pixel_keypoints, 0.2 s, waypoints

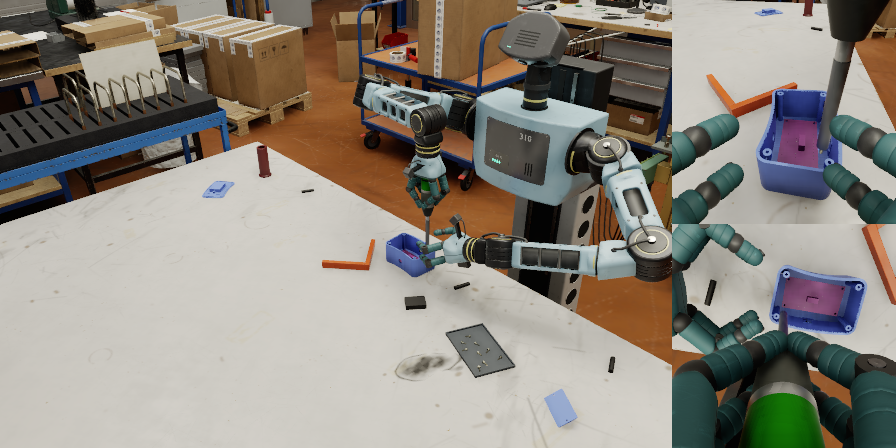R 234 -56 1495, 7 86 50, -73 -30 61, 0, tips 20 -5 126, 19 9 128, -19 12 129, -19 -13 130. L 236 53 1507, -64 -6 76, 72 -39 57, 53, tips 19 35 118, 19 -35 118, -19 -35 118, -19 34 118. Base. Camera 929, -6 -86 -51

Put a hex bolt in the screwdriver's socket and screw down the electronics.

R589424514592487514585484514t498514491i500470478m500468478r500535477 L627529526600514525582532523t500500500i500500500m500499500r500500500 B500500500
